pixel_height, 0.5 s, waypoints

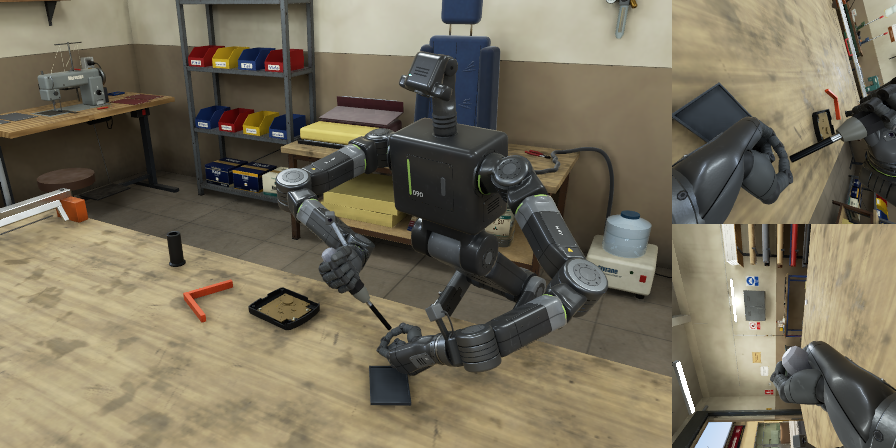R 19 486 973, 35 -52 -78, -76 32 -56, 0, tips 35 64 103, 20 37 69, 5 36 69, -9 31 65, -21 30 63. L 105 669 996, -27 12 95, 77 -57 29, 0, tips 18 -41 106, 19 -51 107, 7 -44 70, -10 -41 63, -21 -40 57. Base. Camera 734, -1 39 92, 100 2 0

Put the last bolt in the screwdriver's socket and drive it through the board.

R342251266500500500500t499503498i501509488m500508491r498511487l499511484 L390332065t500498499i500501500m500500500r500500500l500500500 B500500500
